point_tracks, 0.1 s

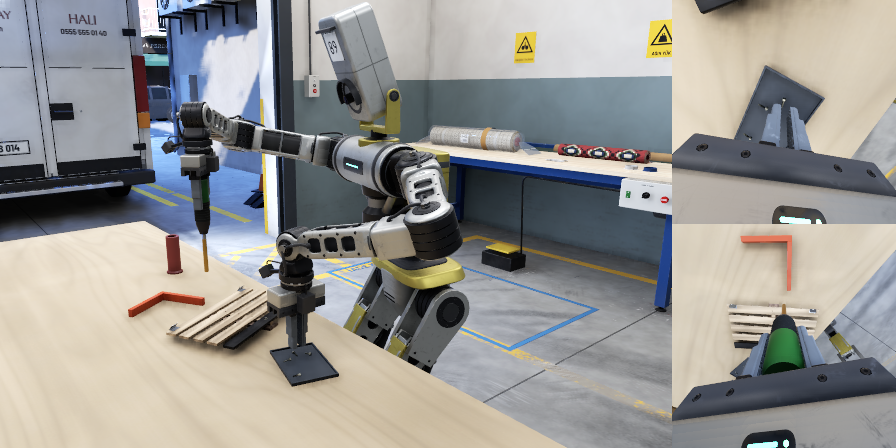R -324 -51 1349, 1 97 24, 14 -23 96, 37. L -80 240 1150, -1 96 26, 79 -15 59, 10. Base. Camera 1306, -1 -97 -24
0: (197.2, 152.2, 1.320)
1: (196.3, 204.5, 1.321)
2: (205.1, 199.7, 1.376)
10: (295.4, 285.0, 1.118)
11: (302.1, 337.6, 1.159)
12: (289.8, 341.7, 1.141)
base: (0.000, 0.000, 0.000)

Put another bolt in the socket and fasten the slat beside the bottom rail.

0: (189.9, 148.2, 1.332)
1: (191.9, 198.5, 1.351)
2: (195.0, 196.9, 1.370)
10: (295.2, 285.6, 1.118)
11: (302.8, 338.7, 1.156)
12: (290.5, 342.9, 1.138)
